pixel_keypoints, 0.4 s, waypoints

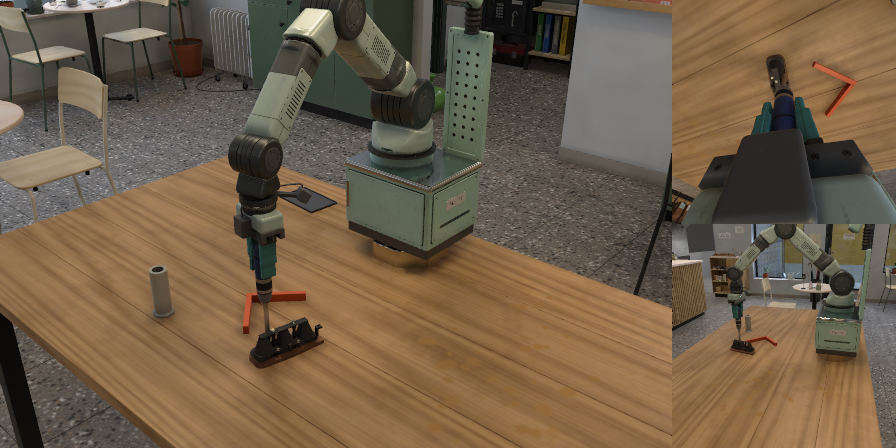R -139 81 1379, 1 90 44, -58 -35 74, 31. Camera 883, -1 -89 -45

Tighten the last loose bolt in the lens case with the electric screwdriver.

R425476501430565510426559493
